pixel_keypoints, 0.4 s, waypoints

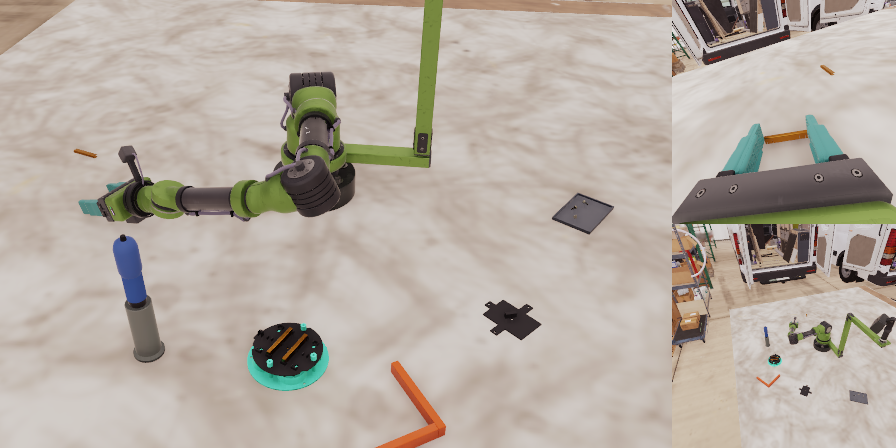R -469 -51 1365, -78 -3 63, 56 -49 67, 59. Camera 787, 0 -81 -59

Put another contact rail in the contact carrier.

R301462501251475504278450499
